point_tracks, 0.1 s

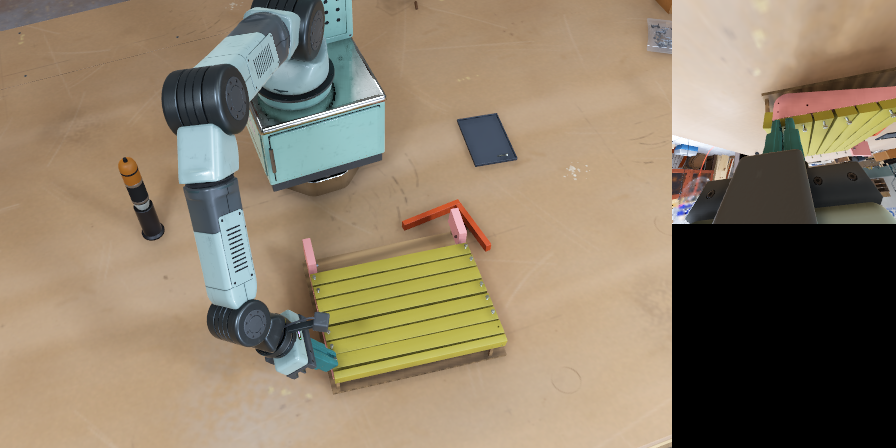R -16 234 1275, 59 40 70, -21 -76 61, 6. Camera 1219, -5 -62 -78
0: (281.3, 338.9, 1.191)
1: (327.3, 365.9, 1.267)
2: (324.2, 352.5, 1.283)

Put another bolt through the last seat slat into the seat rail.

0: (281.3, 338.8, 1.191)
1: (327.2, 365.5, 1.268)
2: (324.3, 352.7, 1.283)
